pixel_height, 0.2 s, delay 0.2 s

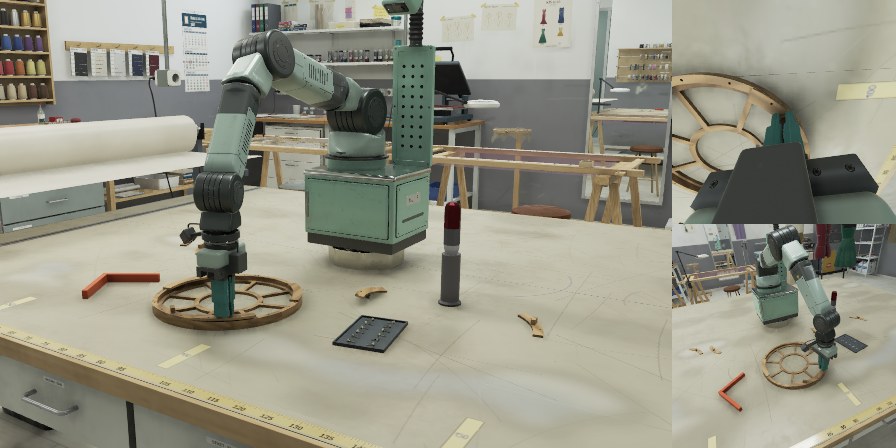R -212 428 1196, 0 100 0, -41 0 -91, 7. Camera 465, 0 22 98, 100 0 0

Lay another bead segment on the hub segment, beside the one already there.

R224309036500500500493
